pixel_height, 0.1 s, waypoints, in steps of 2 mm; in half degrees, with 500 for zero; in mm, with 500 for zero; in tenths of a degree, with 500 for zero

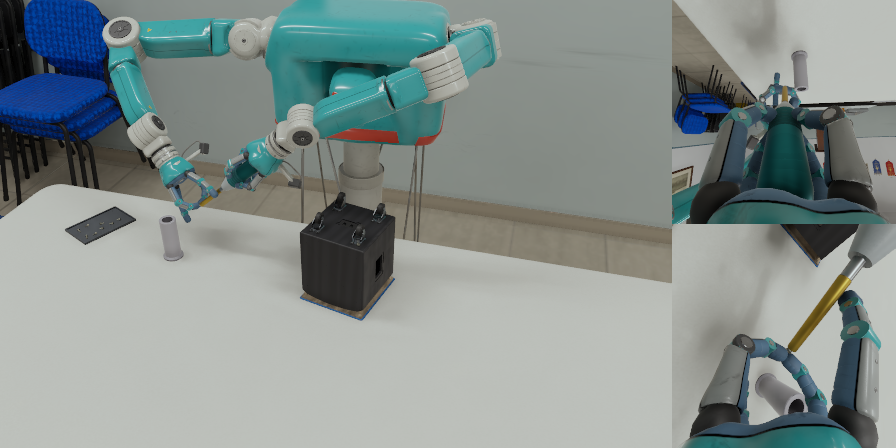R -326 812 1320, 56 71 -43, -60 -1 -80, 0, tips 0 -5 111, 75 0 122, 0 6 111, -76 0 121. L -224 714 1287, -71 67 23, 21 50 -84, 26, tips 0 20 122, 20 0 122, 0 -20 122, -21 0 122. Base. Camera 1693, -1 55 84, 100 1 0

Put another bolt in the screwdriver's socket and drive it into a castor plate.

R199206440500500501500t500507494i500500500m500489491r500500500 L237176490508493498485t500469479i458506462m500538471r541506465 B499500500
